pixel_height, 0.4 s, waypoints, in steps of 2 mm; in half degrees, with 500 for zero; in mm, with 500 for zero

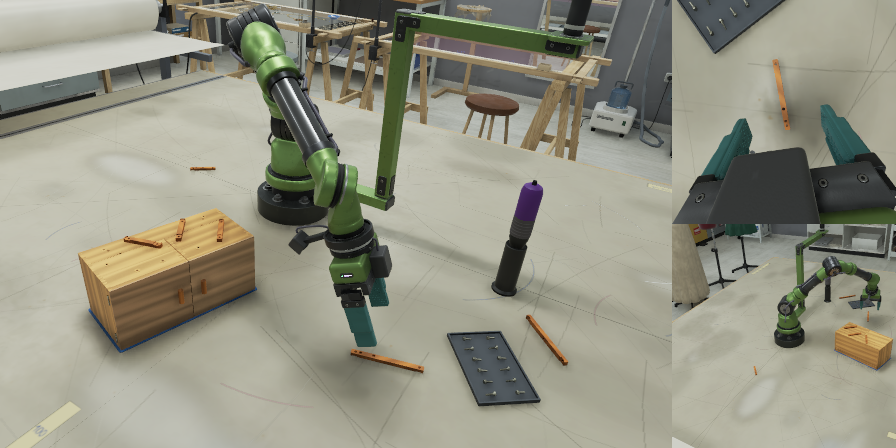R 87 502 585, 32 94 -9, -27 0 -96, 84. Camera 1348, 3 51 86, 100 -6 0

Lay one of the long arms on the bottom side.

R390340403492500471490
